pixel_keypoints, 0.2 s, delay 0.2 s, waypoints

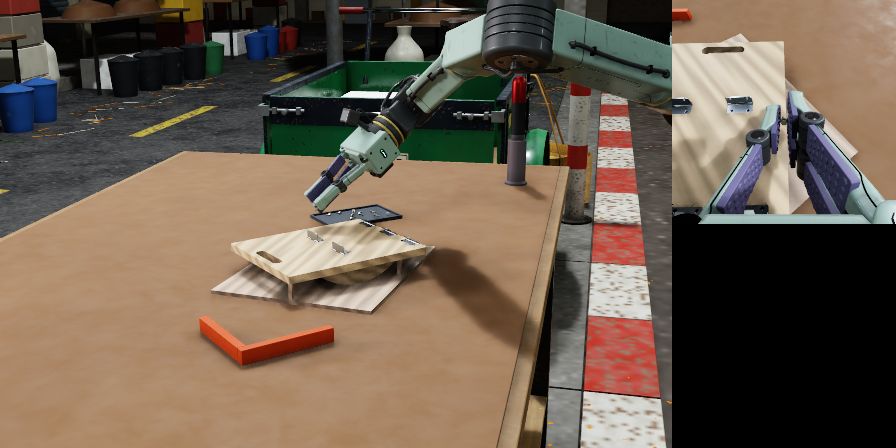R -24 -43 1549, -68 70 -22, -50 -22 84, 6. Base. Camera 483, -2 -96 -28

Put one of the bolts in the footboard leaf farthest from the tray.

R512354456489458489486454487 B500500500
